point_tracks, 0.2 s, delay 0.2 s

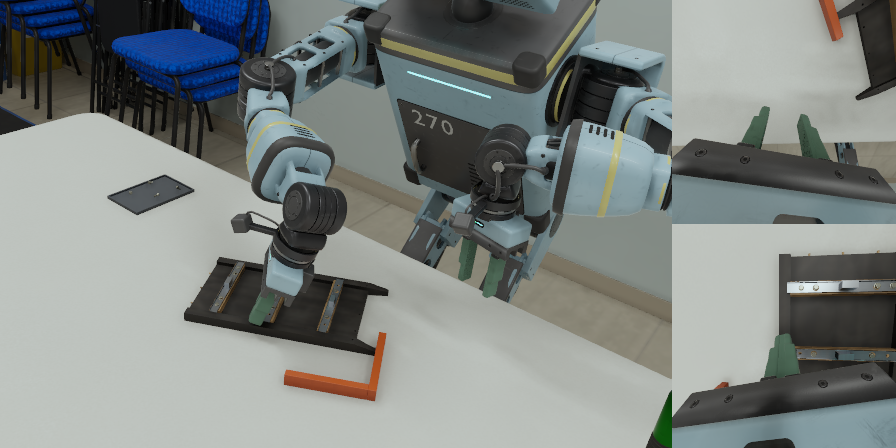R -121 141 1080, -44 78 45, -3 -51 86, 0. L 214 85 1056, -7 86 50, -60 -44 67, 40. Base. Camera 1461, 8 -86 -50
0: (288.4, 255.1, 1.026)
1: (256.5, 318.1, 1.071)
2: (257.3, 310.0, 1.088)
10: (491.3, 210.1, 0.995)
11: (462.4, 269.5, 1.076)
12: (491.4, 289.2, 1.035)
base: (0.000, 0.000, 0.000)

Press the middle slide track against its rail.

0: (297.0, 256.9, 1.025)
1: (266.6, 320.9, 1.070)
2: (267.2, 312.8, 1.087)
10: (492.2, 210.3, 0.995)
11: (463.1, 269.7, 1.075)
12: (492.2, 289.4, 1.035)
